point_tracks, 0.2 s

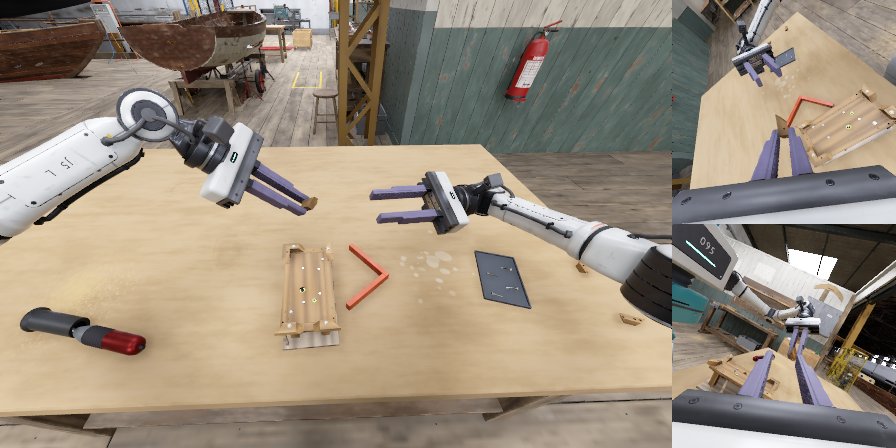R 87 -35 470, -96 8 -26, -19 -88 44, 42. L -72 -39 479, 67 39 63, -18 91 -37, 16. Base. Camera 1263, 0 -73 -68
0: (431.8, 201.7, 0.501)
1: (383.9, 219.1, 0.456)
2: (375.2, 192.2, 0.483)
10: (244.4, 171.6, 0.403)
11: (296.7, 211.4, 0.472)
12: (301.1, 195.6, 0.485)
base: (0.000, 0.000, 0.000)

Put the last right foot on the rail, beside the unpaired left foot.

0: (445.4, 201.1, 0.499)
1: (398.8, 222.0, 0.458)
2: (387.0, 197.6, 0.491)
10: (255.7, 174.3, 0.410)
11: (300.1, 216.7, 0.483)
12: (303.6, 204.4, 0.498)
